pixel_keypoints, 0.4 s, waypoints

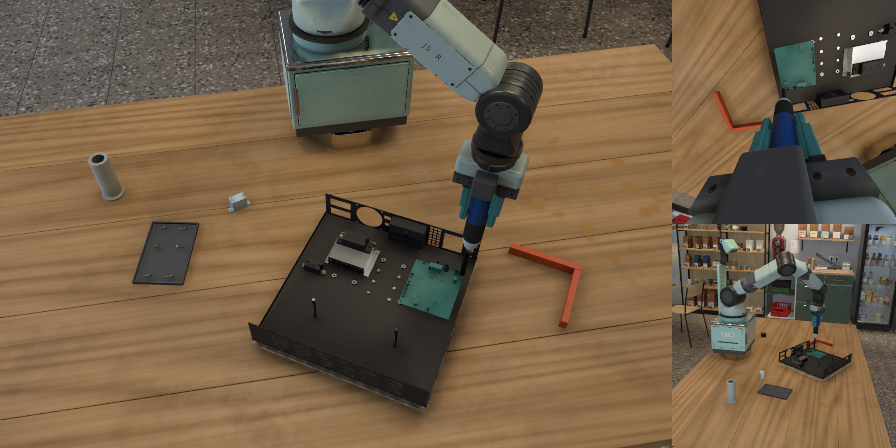R 226 -19 919, 2 63 77, -92 -30 26, 33. Camera 892, -2 -64 -76

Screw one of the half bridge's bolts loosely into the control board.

R652396505645481508633476499
